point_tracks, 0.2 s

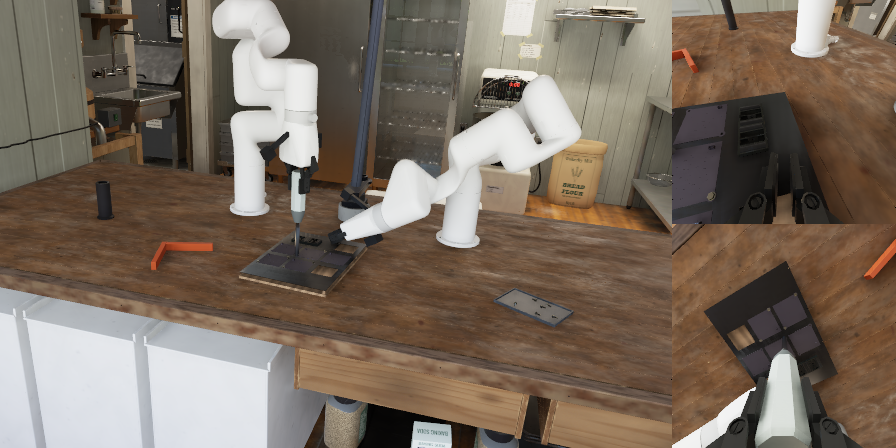R -91 -103 1386, -5 94 34, -66 -29 70, 34. L 8 31 1536, -73 31 61, 56 -26 79, 12. Camera 604, 5 -94 -35
0: (299.1, 132.2, 1.345)
1: (304.8, 183.5, 1.368)
2: (291.3, 178.3, 1.405)
10: (371.8, 220.6, 1.462)
11: (341.1, 232.7, 1.549)
12: (334.6, 236.0, 1.523)

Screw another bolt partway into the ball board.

0: (298.8, 130.9, 1.345)
1: (300.1, 180.5, 1.379)
2: (295.1, 178.6, 1.393)
10: (371.7, 221.4, 1.464)
11: (341.1, 233.7, 1.550)
12: (334.6, 237.0, 1.524)
